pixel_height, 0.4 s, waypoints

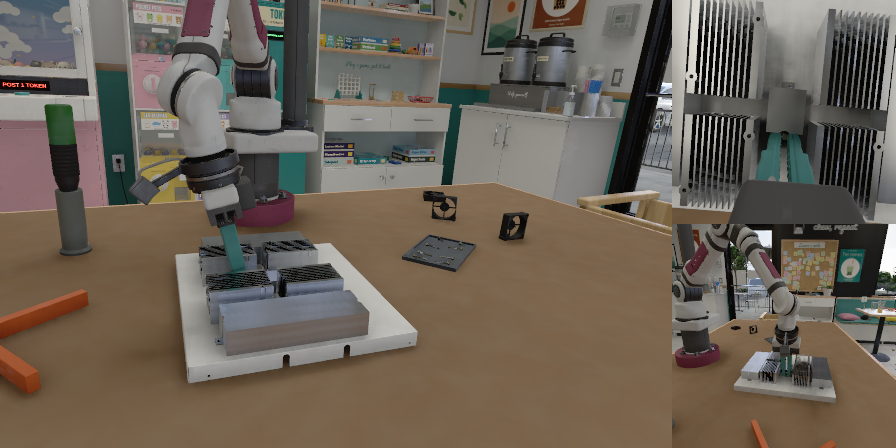R -111 264 564, 21 97 9, 34 1 -94, 6. Camera 298, 2 30 95, 100 -5 0

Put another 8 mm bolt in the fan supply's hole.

R241281032500500500494
